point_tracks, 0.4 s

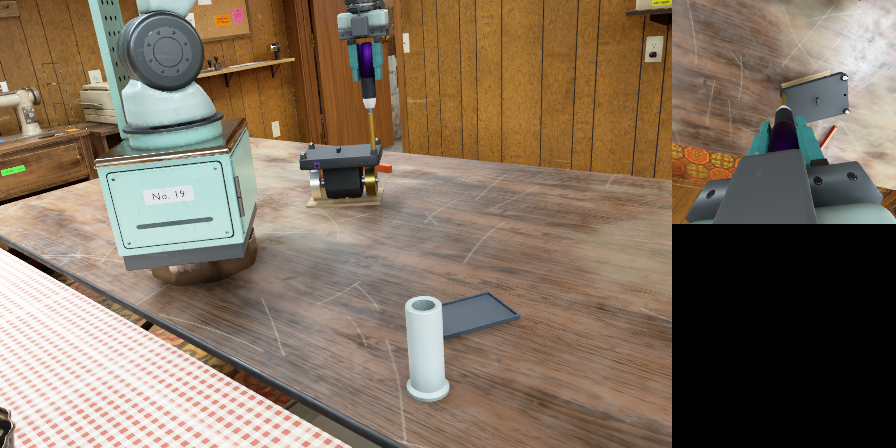R 65 -309 1169, 10 93 35, -96 1 26, 35. Camera 408, -10 -93 -35
0: (361.6, 11.9, 1.127)
1: (379.7, 72.6, 1.162)
2: (353.6, 74.6, 1.176)

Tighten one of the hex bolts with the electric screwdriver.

0: (361.8, 14.5, 1.129)
1: (371.5, 75.7, 1.168)
2: (362.1, 76.4, 1.174)
